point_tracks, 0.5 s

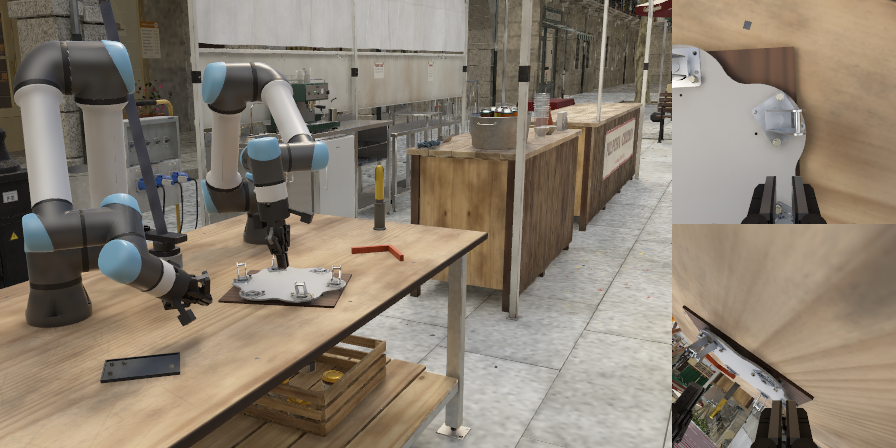R -300 167 1520, 41 35 84, -82 55 17, 3. L -133 85 1674, 14 97 21, -23 24 -94, 11. Camera 576, -2 -97 -23
0: (168.6, 282.3, 1.419)
1: (205.6, 294.4, 1.518)
2: (197.7, 299.7, 1.522)
10: (273.4, 210.2, 1.649)
11: (279.3, 259.1, 1.659)
12: (283.2, 255.5, 1.689)

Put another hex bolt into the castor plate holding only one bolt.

0: (180.1, 287.4, 1.452)
1: (218.5, 291.0, 1.552)
2: (211.6, 290.3, 1.562)
10: (236.1, 206.6, 1.598)
11: (234.6, 257.7, 1.599)
12: (246.9, 256.0, 1.614)
